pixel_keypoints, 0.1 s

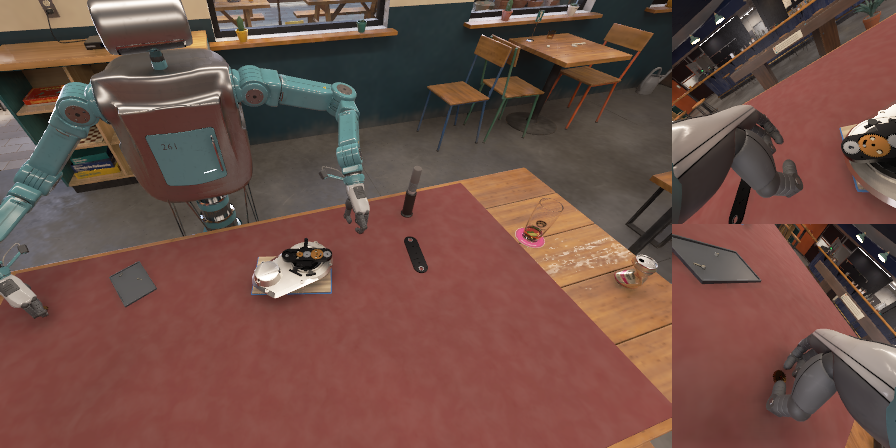R -873 259 932, 1 71 70, 79 42 -44, 12, tips 17 28 106, 17 67 108, 6 44 74. L 54 13 978, -13 81 57, -49 -55 67, 18, tips 17 -24 106, 17 -70 108, 6 -44 74. Base. Camera 850, 1 -70 -71

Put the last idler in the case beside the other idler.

R180594502207622504212634499t500497500i500503500m500500500 L523455500512499503520511497t500500500i500500500m500500500 B500500500
